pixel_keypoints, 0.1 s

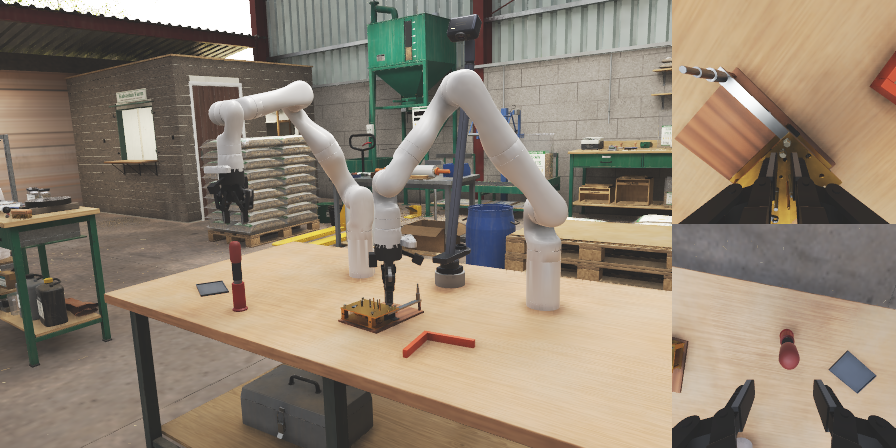R -304 -20 1600, 5 98 18, -87 -4 49, 62. L 146 195 1468, 3 99 17, -2 17 -99, 14. Camera 1297, -5 -98 -18

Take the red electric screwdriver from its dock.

R396430500 L551531498552597498551592498
